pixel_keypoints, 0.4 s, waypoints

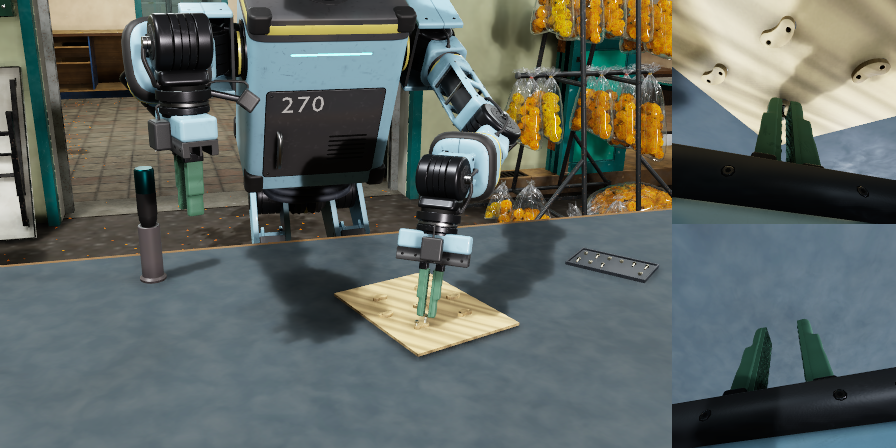R -193 -28 930, 0 95 31, 50 27 -83, 26. L 143 133 1095, -12 99 1, 96 12 -25, 6. Base. Camera 513, 0 -95 -32

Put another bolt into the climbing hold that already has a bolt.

R349333500349461500361474500 L600514500597628501583625500 B500500500
